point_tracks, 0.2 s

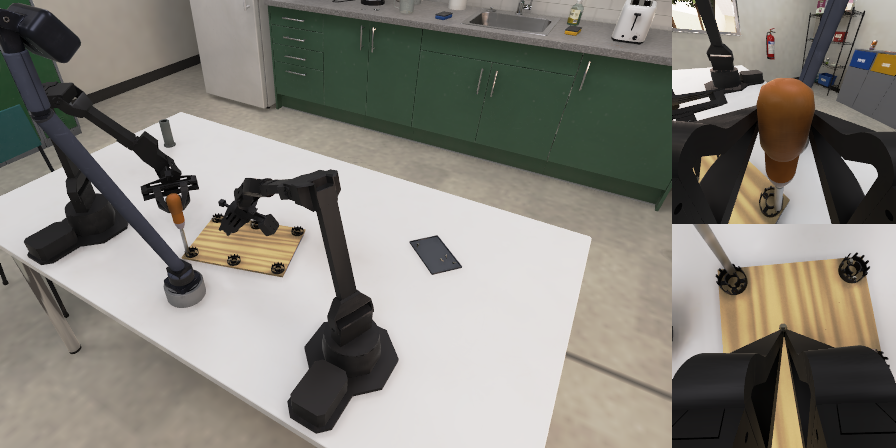R -315 19 1280, -48 54 69, 31 -63 71, 2. L -430 -41 1181, 40 67 -63, -92 24 -32, 36. Camera 1633, 0 -79 -62
0: (240.6, 206.2, 1.198)
1: (225.0, 232.1, 1.273)
2: (228.6, 227.3, 1.288)
10: (167.7, 180.3, 1.257)
11: (163.9, 210.1, 1.172)
12: (185.6, 205.2, 1.191)

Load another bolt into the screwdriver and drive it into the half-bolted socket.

0: (233.8, 211.7, 1.198)
1: (217.8, 237.0, 1.272)
2: (221.5, 232.9, 1.286)
10: (167.7, 180.4, 1.257)
11: (164.7, 209.9, 1.173)
12: (184.8, 205.3, 1.190)
